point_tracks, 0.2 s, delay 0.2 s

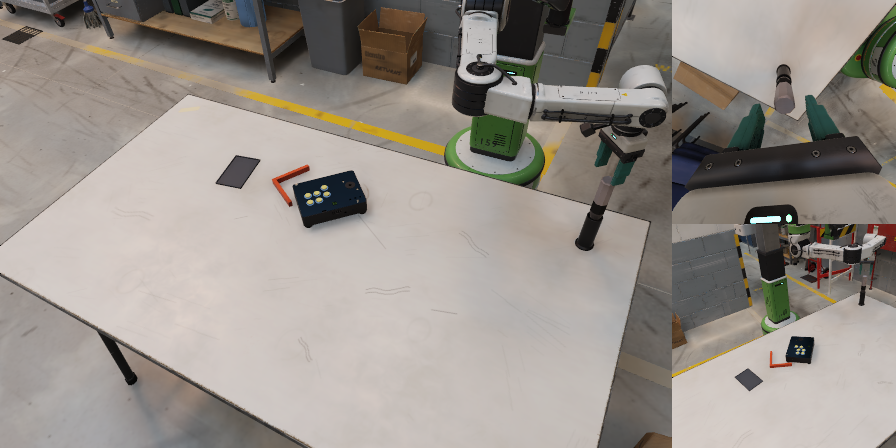R 646 -126 1233, 9 67 73, -22 -71 67, 58. Base. Camera 1897, -9 -68 -73
0: (625.2, 128.4, 1.145)
1: (618.7, 180.3, 1.206)
2: (599.7, 159.1, 1.259)
base: (0.000, 0.000, 0.000)

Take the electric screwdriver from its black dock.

0: (627.7, 128.2, 1.151)
1: (621.0, 180.3, 1.211)
2: (603.2, 159.3, 1.265)
